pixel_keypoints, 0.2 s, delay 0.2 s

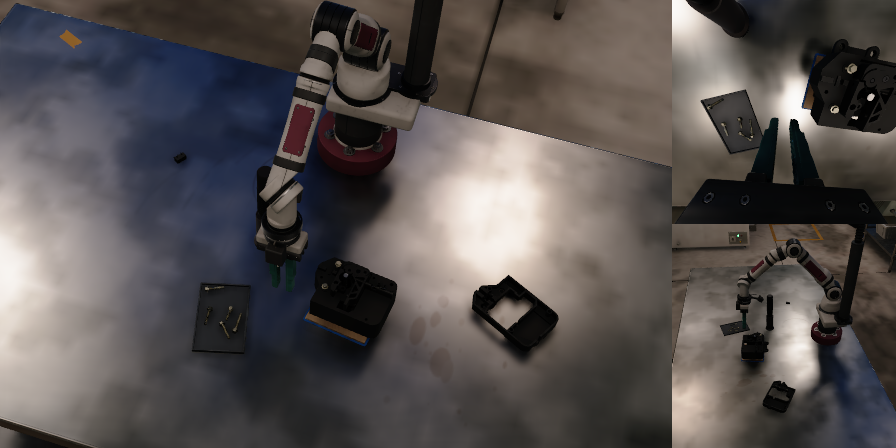R -96 106 1757, -3 65 76, 94 27 -20, 16. Camera 1568, 5 -60 -80

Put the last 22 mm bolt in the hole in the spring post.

R406533523395596518414604519
